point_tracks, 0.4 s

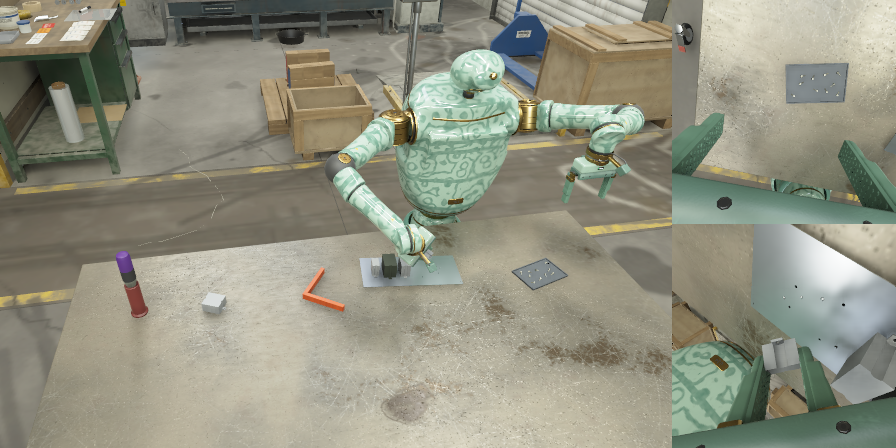R 275 87 1581, 39 22 89, -61 79 8, 28. L 724 -82 1489, -1 80 59, -98 12 -18, 110. Base. Camera 1090, 1 -80 -59
0: (413.9, 244.2, 1.473)
1: (428.6, 245.0, 1.579)
2: (418.9, 257.3, 1.582)
10: (595.9, 158.8, 1.418)
11: (562.9, 197.4, 1.477)
12: (602.7, 192.6, 1.500)
base: (0.000, 0.000, 0.000)

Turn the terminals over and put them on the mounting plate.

0: (425.3, 246.4, 1.467)
1: (433.1, 248.5, 1.579)
2: (423.8, 255.2, 1.583)
10: (595.8, 158.8, 1.418)
11: (562.9, 197.3, 1.477)
12: (602.6, 192.5, 1.500)
